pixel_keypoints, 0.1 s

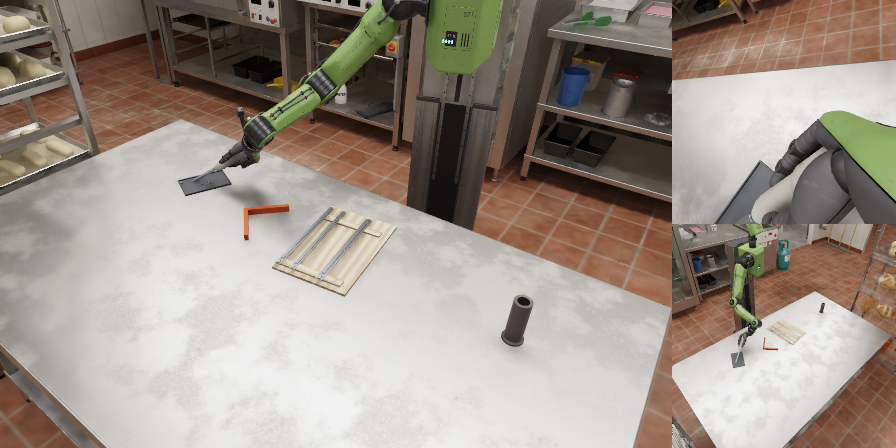R -332 -194 1554, -83 40 40, 42 -3 91, 21, tips 16 21 124, 23 57 125, 6 58 125, -11 43 57. Base. Camera 845, 0 -81 -59

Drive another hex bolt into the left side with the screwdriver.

R420378499387405504393406495t500519496i498492497m500492497r501500499 B500500500
